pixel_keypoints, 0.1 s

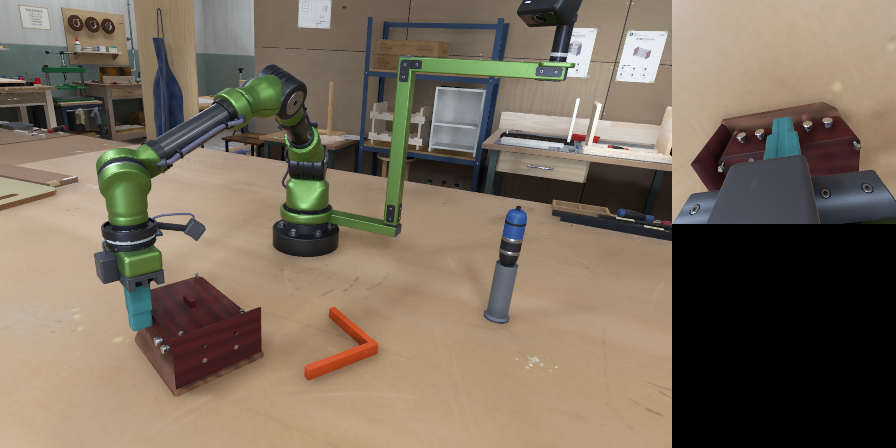R -290 141 657, -5 94 35, -66 -29 69, 0. Camera 450, 5 -94 -35

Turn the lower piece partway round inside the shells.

R303539475
